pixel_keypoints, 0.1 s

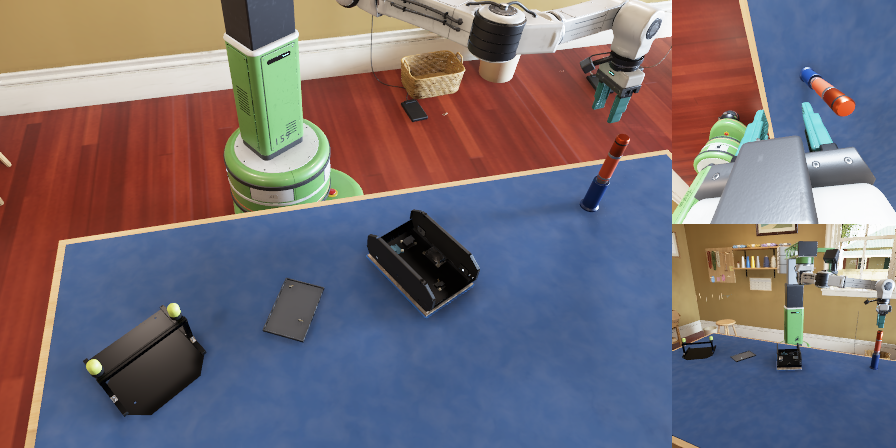R 659 -276 1319, 5 69 72, 28 69 -67, 50. Base. Camera 1819, 0 -66 -75

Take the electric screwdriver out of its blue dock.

R796270471772323475782350474
